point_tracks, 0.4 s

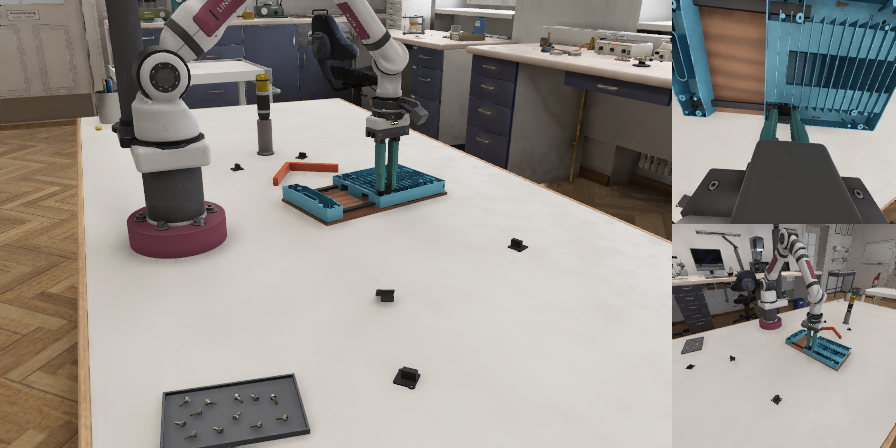R 101 -83 1197, 0 93 38, 82 -21 53, 17. Camera 1186, 0 -93 -38
0: (386.8, 123.8, 1.151)
1: (377.5, 183.9, 1.187)
2: (391.7, 180.7, 1.206)

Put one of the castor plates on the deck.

0: (386.7, 125.3, 1.153)
1: (378.1, 185.1, 1.189)
2: (391.2, 182.1, 1.207)
